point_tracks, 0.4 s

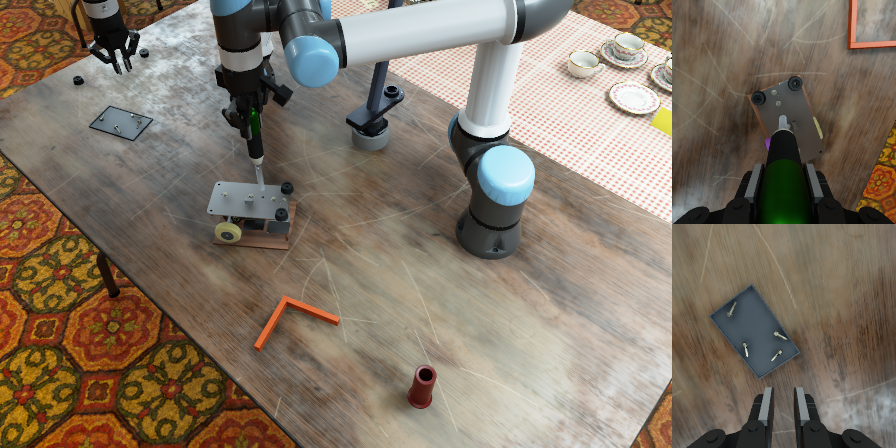R -547 -409 1494, 1 63 78, 84 -42 33, 16. L -167 -199 1153, 0 63 78, -46 69 -56, 31. Camera 1859, 0 -63 -78
0: (105.9, 20.6, 1.400)
1: (113.8, 65.1, 1.488)
2: (127.3, 60.5, 1.500)
10: (242.7, 71.7, 1.060)
11: (242.9, 129.9, 1.139)
12: (256.9, 114.5, 1.168)

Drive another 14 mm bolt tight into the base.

0: (105.9, 20.6, 1.400)
1: (113.6, 65.2, 1.488)
2: (127.4, 60.5, 1.500)
10: (227.7, 74.7, 1.067)
11: (233.2, 127.6, 1.155)
12: (239.0, 121.2, 1.167)
